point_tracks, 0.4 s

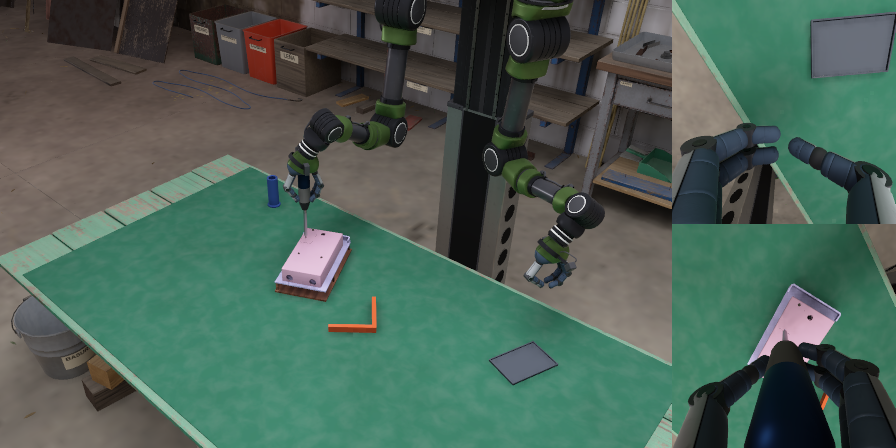R -95 -81 1910, -1 79 61, 95 -18 25, 25, tips 0 -21 144, 12 23 146, -12 20 146. L 558 166 1734, 0 84 54, -96 16 -24, 8, tips 0 13 130, 12 -12 130, -12 -12 130. Base. Camera 1231, -1 -84 -55
0: (302.0, 160.8, 1.837)
1: (295.4, 196.8, 1.905)
2: (310.3, 194.2, 1.916)
3: (0.000, -0.021, 0.144)
4: (0.012, 0.023, 0.146)
5: (-0.012, 0.020, 0.146)
10: (551.6, 248.2, 1.669)
11: (539.0, 285.9, 1.731)
12: (548.2, 284.0, 1.737)
13: (0.000, 0.013, 0.130)
14: (0.012, -0.012, 0.130)
15: (-0.012, -0.012, 0.130)
base: (0.000, 0.000, 0.000)

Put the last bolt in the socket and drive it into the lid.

0: (302.2, 160.4, 1.837)
1: (297.9, 196.1, 1.906)
2: (308.0, 194.4, 1.913)
3: (0.000, -0.002, 0.137)
4: (0.012, 0.005, 0.140)
5: (-0.012, 0.008, 0.141)
10: (551.9, 248.2, 1.668)
11: (539.5, 285.7, 1.731)
12: (548.6, 283.7, 1.738)
